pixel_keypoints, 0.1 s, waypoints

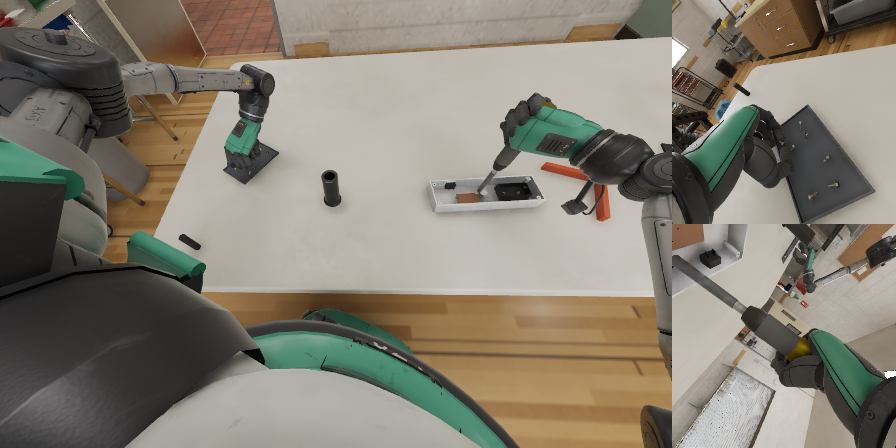R 351 -220 435, 9 -84 53, -99 -2 15, 0, tips 35 63 103, 20 36 70, 6 35 70, -9 31 65, -22 30 62. L -254 -174 658, 4 50 86, 63 -68 37, 4, tips 18 -33 106, 19 -61 108, 6 -43 74, -9 -40 66, -21 -39 60. Base. Head 26 54. Camera 498, -6 -48 -88

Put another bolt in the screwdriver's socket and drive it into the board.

R701393502683331503672332503t499502499i501508485m499508487r498510490l500509485 L395357499415408496411412501t500500500i500500500m500500499r500500500l500500500 B500500500 E496500
